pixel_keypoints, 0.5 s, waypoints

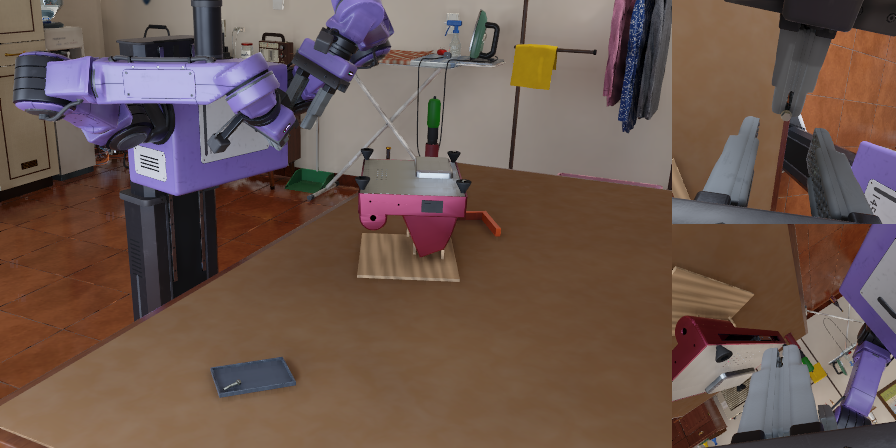R -100 -146 1278, 14 29 95, -79 -54 28, 3. L -67 -189 1288, -50 84 21, -79 -54 28, 38. Base. Camera 587, 1 -94 -33

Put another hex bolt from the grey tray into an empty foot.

R425327499445375500437368499 L493249500451332498468348502 B500500500
